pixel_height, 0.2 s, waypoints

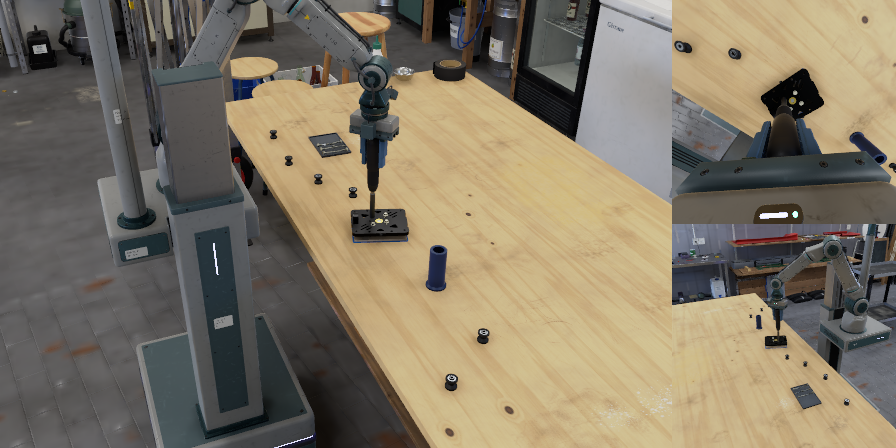R 82 811 1561, -1 100 0, 90 0 -45, 35. Base. Camera 1006, -1 54 84, 100 1 0

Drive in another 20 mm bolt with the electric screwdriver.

R372162189500500500490 B500500500
